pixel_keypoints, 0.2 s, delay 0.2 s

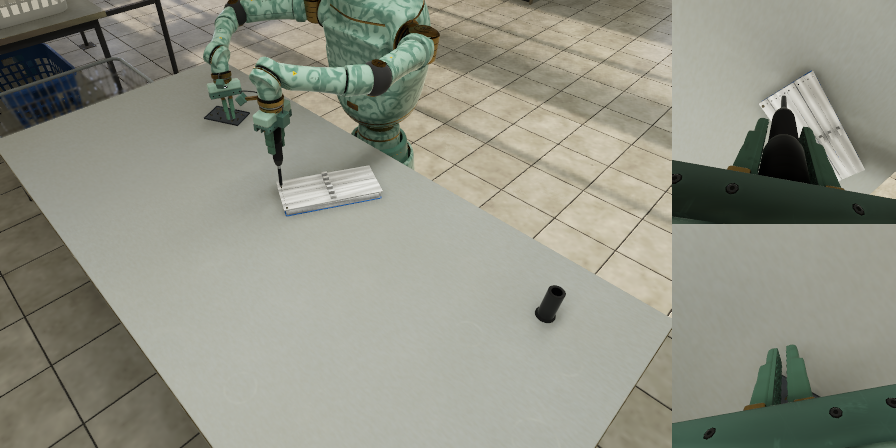R -379 -390 1688, 11 86 50, -93 27 -25, 8. L -166 -217 1306, 1 72 70, 49 -61 62, 34. Base. Camera 965, -1 -72 -70

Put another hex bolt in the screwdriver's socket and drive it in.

R379284519390325536380326539 L440348488449398486440411491 B500500500
